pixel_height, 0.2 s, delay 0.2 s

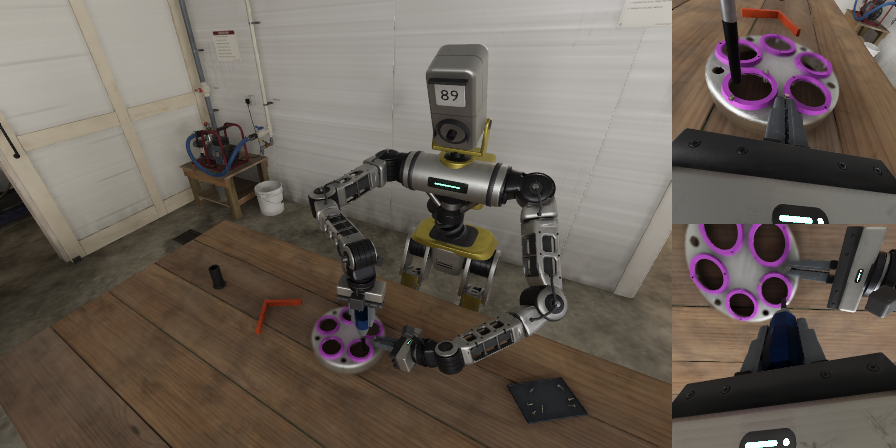R 22 666 585, 0 100 0, 94 0 -33, 33. L 68 806 623, -76 37 54, 59 0 81, 2. Base. Camera 854, -4 54 84, 100 7 0

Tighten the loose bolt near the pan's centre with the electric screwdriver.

R353305194500500500490 L378342042499500499498 B500500500
